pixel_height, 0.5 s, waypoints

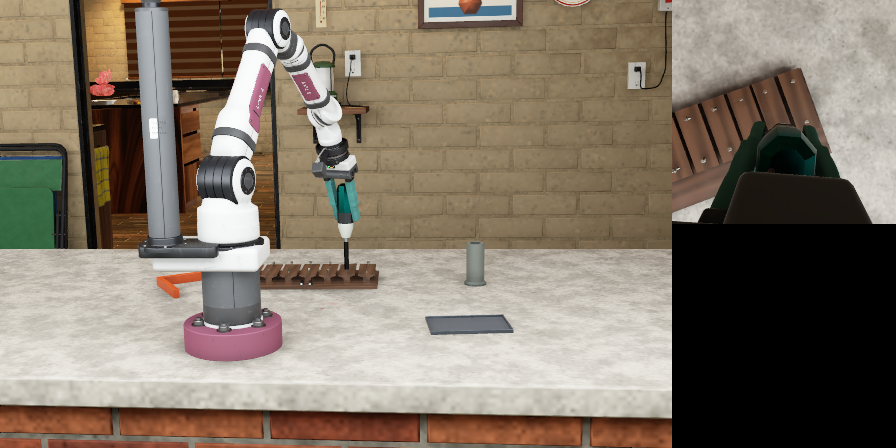R 16 334 1922, 17 94 30, 87 -1 -49, 33. Camera 487, 0 18 98, 100 2 0

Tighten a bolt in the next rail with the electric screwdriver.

R346215149500500500467
